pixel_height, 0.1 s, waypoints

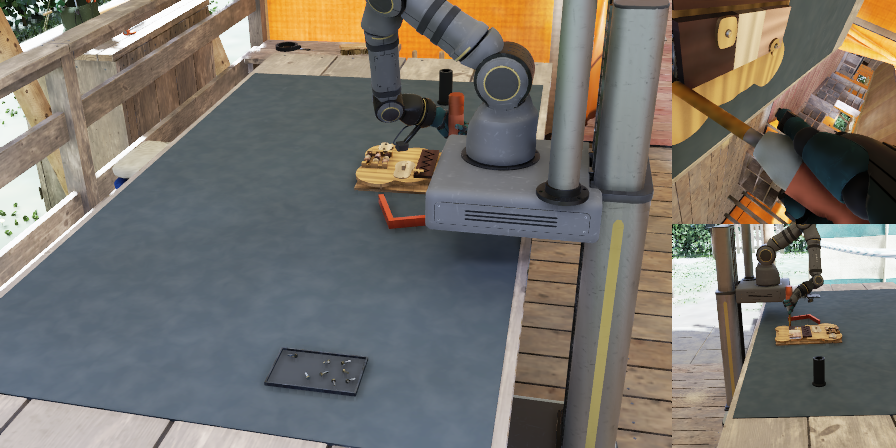R 281 697 1753, 84 39 -39, 38 8 92, 0, tips 58 79 65, 17 26 69, 4 21 57. Base. Camera 831, -2 46 89, 100 4 0

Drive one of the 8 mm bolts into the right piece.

R474136132500500500500t497501502i500499493m501504494 B500500500
